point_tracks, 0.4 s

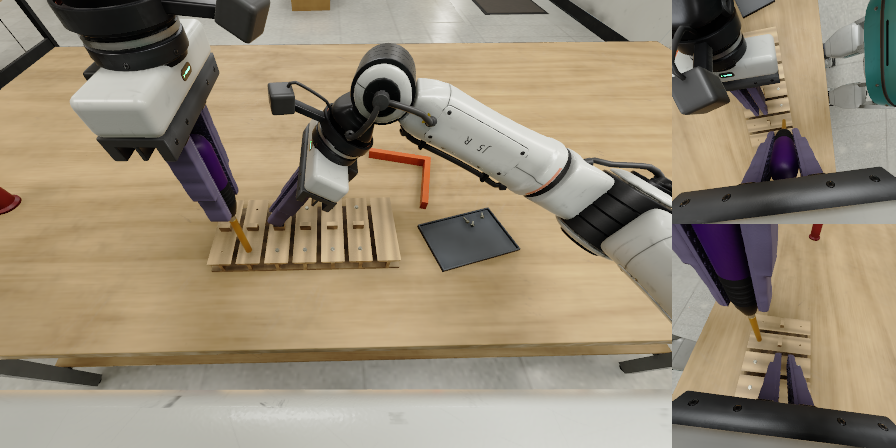R -96 -17 451, -56 48 68, 0 -82 58, 11. L -139 -31 335, 0 57 82, 0 82 -57, 31. Base. Camera 416, 0 -58 -82
0: (314.0, 167.9, 0.370)
1: (276.0, 220.3, 0.442)
2: (278.2, 205.3, 0.460)
10: (173.7, 107.9, 0.236)
11: (215.9, 214.5, 0.320)
12: (226.0, 182.3, 0.349)
base: (0.000, 0.000, 0.000)

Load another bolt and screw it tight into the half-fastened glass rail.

0: (314.7, 167.0, 0.369)
1: (276.7, 219.8, 0.441)
2: (278.9, 204.8, 0.459)
10: (167.2, 95.8, 0.227)
11: (216.0, 198.3, 0.320)
12: (220.1, 185.6, 0.331)
